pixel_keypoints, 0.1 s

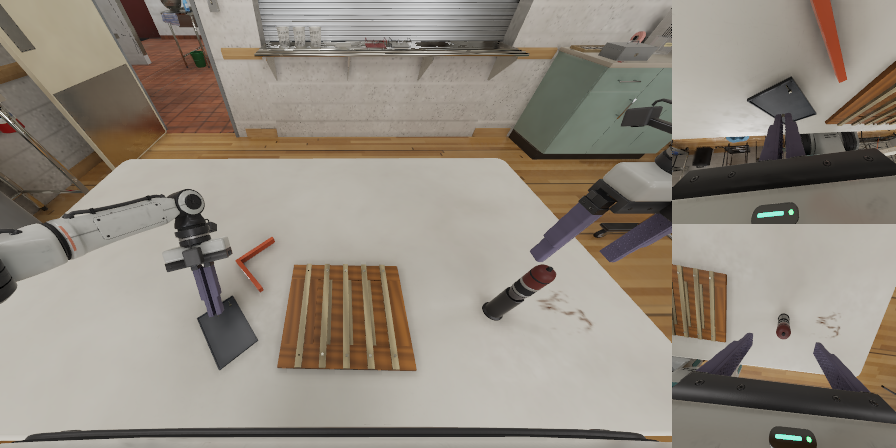R 413 49 385, 0 67 75, 100 0 0, 114. L -291 206 542, 21 97 12, 96 -23 19, 6. Base. Head 0 48. Camera 594, 0 -67 -74

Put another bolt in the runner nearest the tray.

R810464500 L380548480393617501386617508 B500500500
